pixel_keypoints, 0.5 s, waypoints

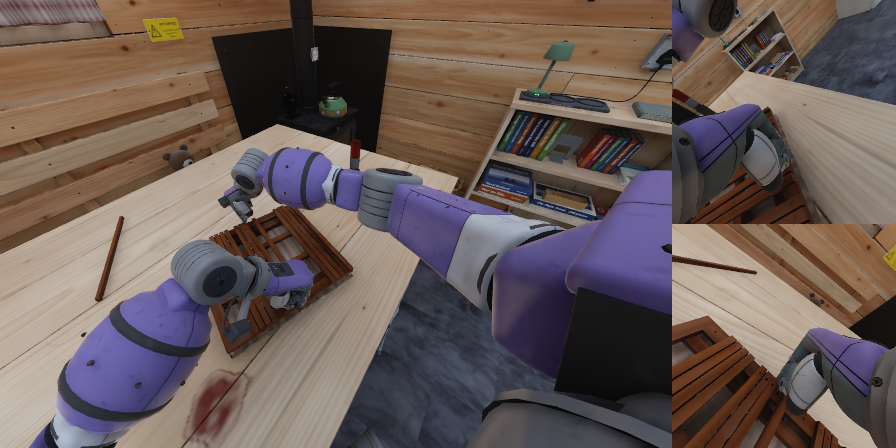R -265 -15 651, 0 70 71, -77 -45 45, 0, tips 21 44 80, 17 48 125, 6 44 75, -10 40 66. L -78 165 470, -1 71 71, -81 41 -42, 0, tips 21 -44 80, 17 -49 125, 6 -44 74, -10 -40 66. Base. Head -37 45. Camera 500, 0 -70 -71

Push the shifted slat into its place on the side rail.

R395440500411493500407489500t500500500i500497499m500500500 L455568501458620501466612501t500500500i499498501m500500499r500500500 B500500500
